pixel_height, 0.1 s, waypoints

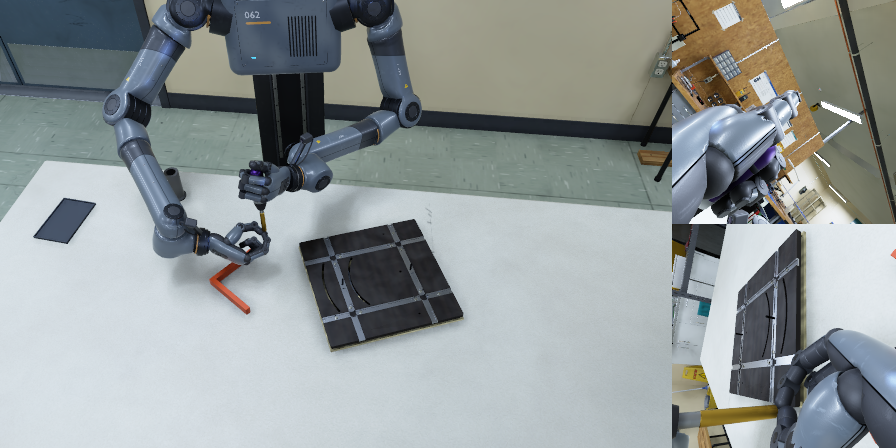R -169 994 912, 77 -6 64, 55 57 -61, 0, tips 17 39 107, 24 51 109, 6 44 68, -13 41 60. L -226 810 917, -96 -28 -2, -8 23 97, 0, tips 69 -94 79, 25 -46 84, 6 -35 71, -13 -37 71. Base. Camera 1087, 0 73 69, 100 0 0

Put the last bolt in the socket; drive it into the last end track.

R265232092500500500500t501502500i500496497m500500500r500499499 L230172277501500501500t498499500i500501497m500498496r500499497 B500500501
